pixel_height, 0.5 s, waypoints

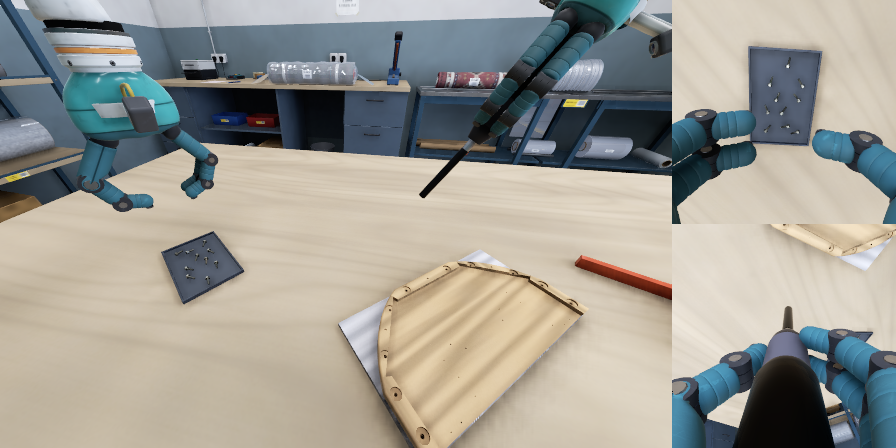R 197 59 303, -44 89 8, -52 -18 -83, 19, tips 0 -18 144, 12 18 146, -12 18 145. L -225 154 267, -1 100 0, -73 0 -69, 35, tips 0 27 129, 12 -25 131, -12 -25 131. Base. Head 12 36. Camera 298, 0 59 81, 100 0 0

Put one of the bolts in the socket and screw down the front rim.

R487134220500500500485t500526486i500478491m500478491 L178211136501501499510t500505500i500494500m500494500 B500500500 E500500
